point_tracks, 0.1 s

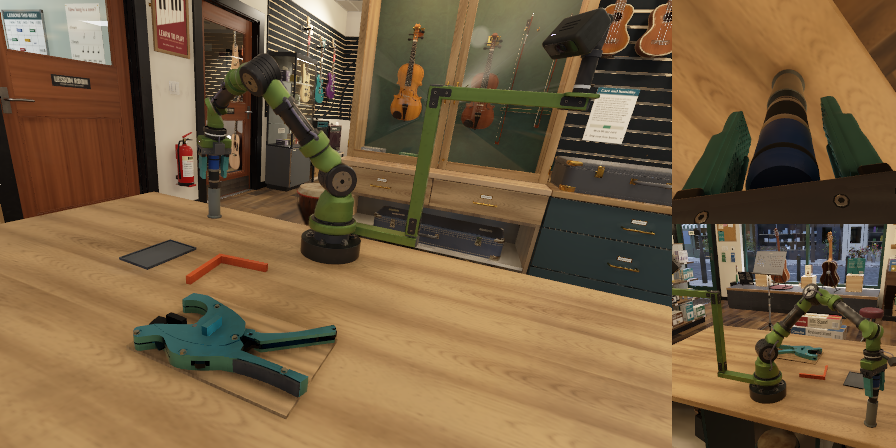R -408 -167 1139, -19 89 41, 78 -12 62, 58. Camera 388, 9 -94 -31
0: (214.0, 136.9, 1.090)
1: (200.4, 173.2, 1.115)
2: (223.9, 172.5, 1.163)

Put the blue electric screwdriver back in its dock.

0: (214.0, 136.9, 1.090)
1: (200.5, 173.2, 1.115)
2: (224.0, 172.5, 1.164)
